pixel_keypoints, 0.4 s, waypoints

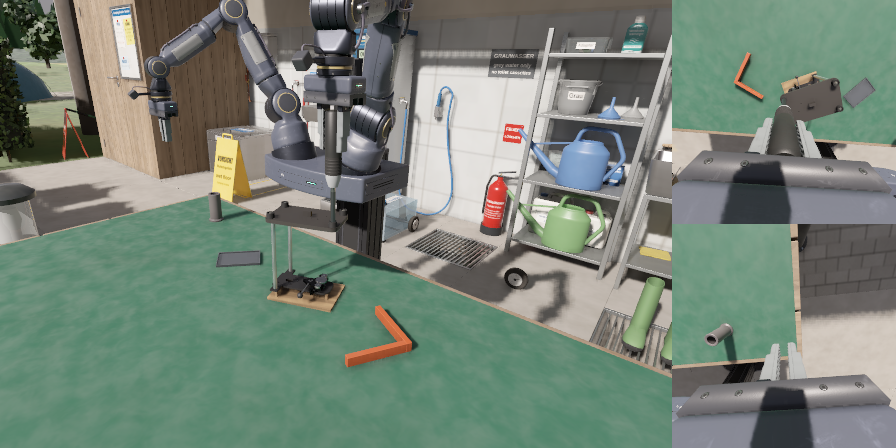R -579 -296 1363, -2 93 38, -75 -27 61, 11. L -5 -150 746, -2 92 38, -75 -26 61, 32. Base. Camera 501, 3 -93 -37

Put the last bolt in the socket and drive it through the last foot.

R326316500 L497283503492383490500386517 B500500500
